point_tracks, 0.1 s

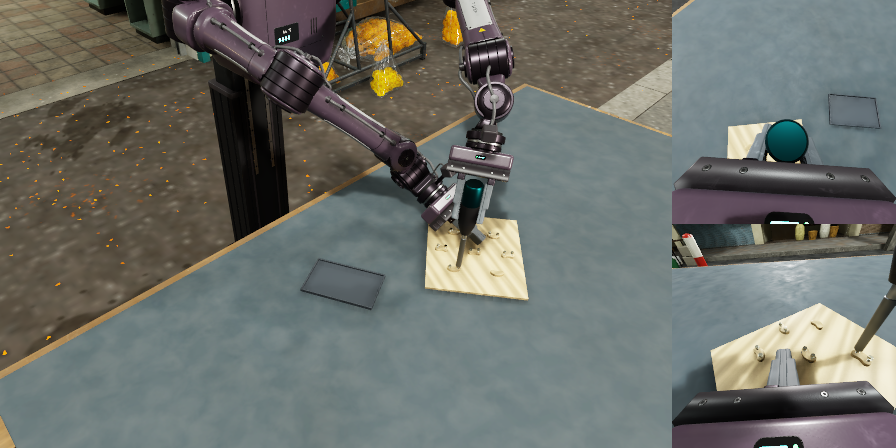R 307 29 1142, 70 70 -13, -62 50 -60, 0. L 245 -17 982, -19 98 11, -94 -22 27, 35. Base. Camera 772, -1 -77 -64
0: (436.9, 197.8, 1.158)
1: (479.2, 234.2, 1.148)
2: (475.0, 239.0, 1.136)
10: (481.6, 150.1, 0.969)
11: (452.4, 210.9, 0.990)
12: (482.1, 217.2, 0.975)
base: (0.000, 0.000, 0.000)

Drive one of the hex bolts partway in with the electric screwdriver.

0: (436.0, 200.1, 1.161)
1: (477.5, 237.0, 1.154)
2: (473.3, 241.8, 1.142)
10: (482.0, 151.5, 0.970)
11: (462.1, 214.3, 0.986)
12: (473.0, 216.6, 0.981)
